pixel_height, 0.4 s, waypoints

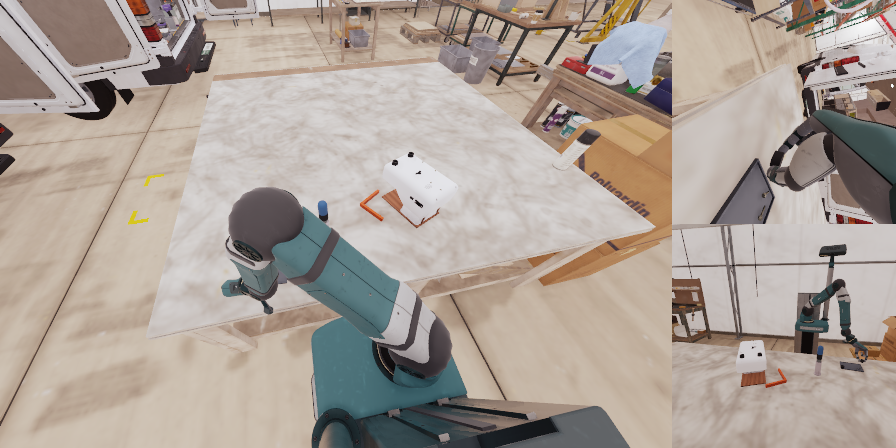R -330 758 299, -13 83 54, -98 -3 -20, 11, tips 16 29 124, 16 66 125, 6 44 66. Base. Camera 800, 0 80 59, 100 0 0

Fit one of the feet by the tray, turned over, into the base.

R238283046464533498489t500503499i501497500m500500500 B500500500
